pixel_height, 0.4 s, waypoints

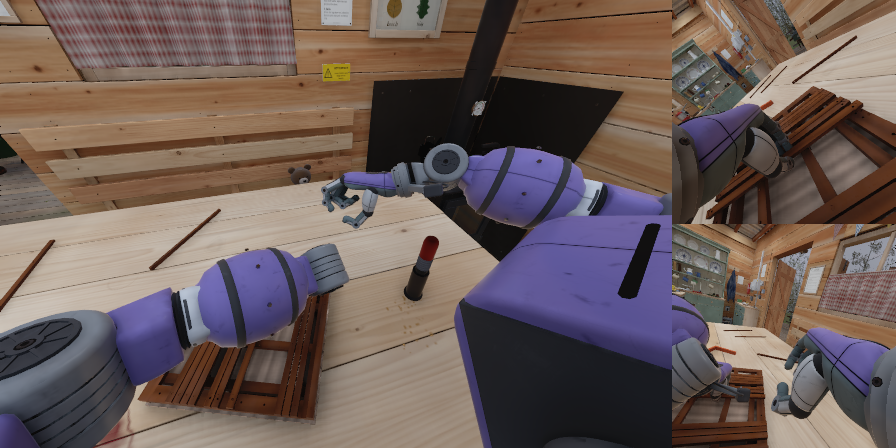R 0 281 373, -54 83 -16, -79 -43 44, 12, tips 17 28 106, 18 66 107, 6 44 74, -10 40 66. L -159 458 272, -21 98 1, 97 20 -15, 7, tips 16 -37 124, 23 -59 125, 6 -58 125, -10 -43 56. Base. Head -37 39. Camera 512, 0 62 78, 100 0 0

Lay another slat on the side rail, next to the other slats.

R335217231500500500501t500500500i500500500m500499500r500500500 L264309048500500500493t500491497i499505498m500504498r500501501
